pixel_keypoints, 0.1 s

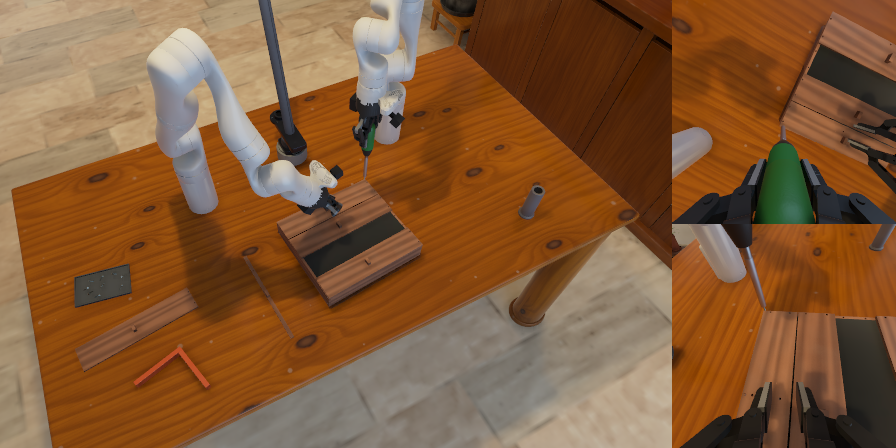R -9 -63 1373, 42 13 90, 63 67 -39, 26. L 87 -242 1347, -1 59 81, -54 68 -50, 39. Camera 1966, 1 -58 -82

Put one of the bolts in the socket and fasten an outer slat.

R474439508487451509497469504 L532317502528371509532365494
